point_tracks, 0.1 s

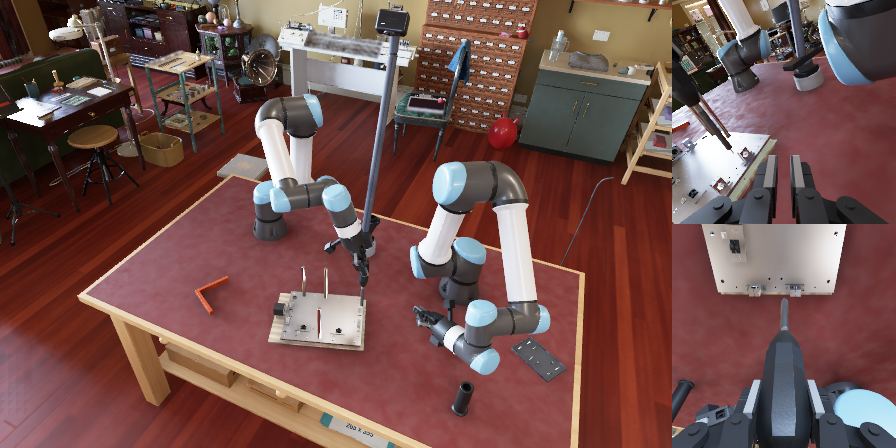R 89 135 1449, 32 77 55, 9 -60 79, 32. L 274 283 1453, -48 -32 81, 84 8 53, 10. Camera 1252, 2 -79 -61
0: (351.5, 236.8, 1.383)
1: (362.5, 270.6, 1.428)
2: (363.2, 259.7, 1.470)
10: (445.4, 330.4, 1.356)
11: (423.5, 311.0, 1.461)
12: (416.6, 311.2, 1.446)

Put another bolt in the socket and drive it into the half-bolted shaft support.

0: (349.9, 241.1, 1.395)
1: (360.9, 273.5, 1.444)
2: (361.5, 264.6, 1.477)
10: (456.6, 329.0, 1.347)
11: (432.8, 312.9, 1.455)
12: (426.3, 312.1, 1.439)
